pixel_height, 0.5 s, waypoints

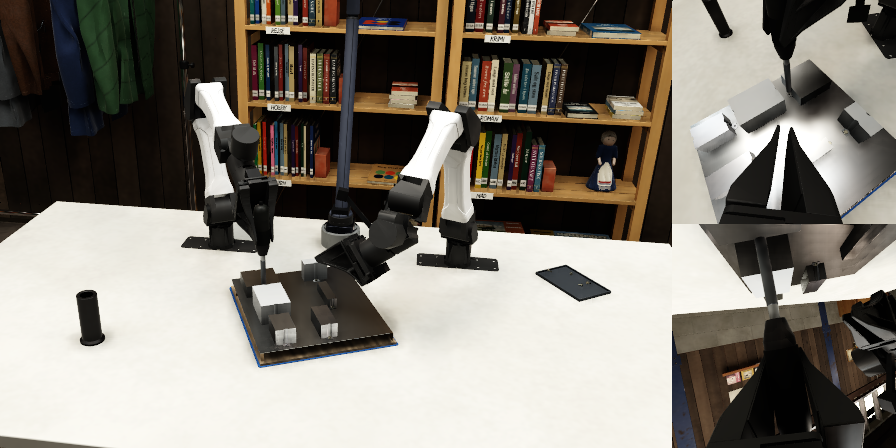R -141 623 1363, 36 42 -83, 92 -1 40, 32. L -19 652 1335, -79 60 14, 35 26 90, 10. Camera 791, 1 40 92, 100 -2 0

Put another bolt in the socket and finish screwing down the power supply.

R262239163500500500490 L362277125495472487500
